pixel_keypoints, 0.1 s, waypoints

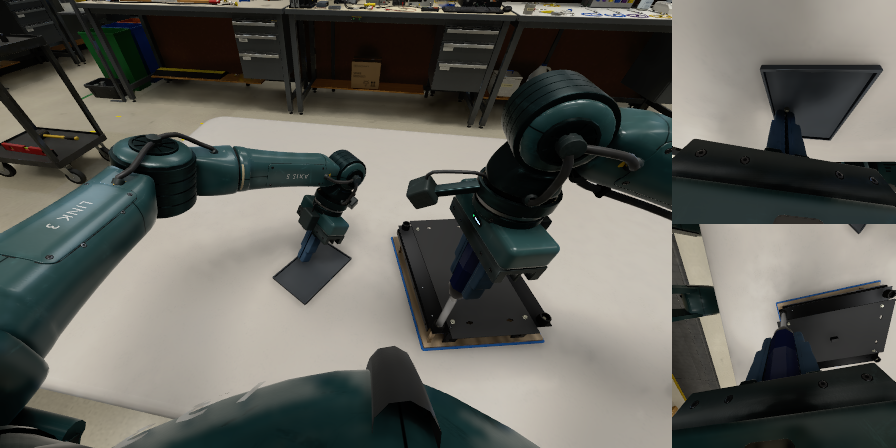R 170 70 360, 1 71 70, -9 -70 71, 29. L -68 67 607, -41 81 42, 56 59 -59, 2. Base. Head 10 45. Camera 1255, 0 -71 -71

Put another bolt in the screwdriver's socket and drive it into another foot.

R667474500632588529625568472 L489476500470548504467541498 B500501500 E498498
